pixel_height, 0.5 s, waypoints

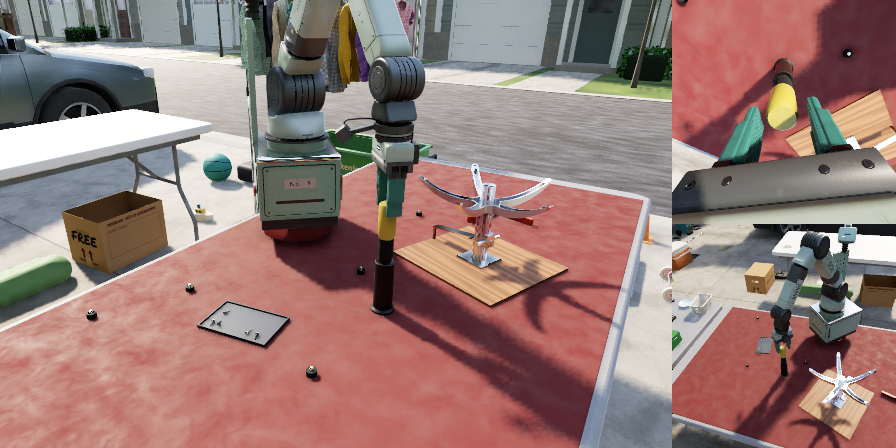R 102 320 837, 0 100 0, -20 0 98, 52. Camera 548, 0 40 92, 100 -1 0

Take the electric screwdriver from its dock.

R385230173500500500500
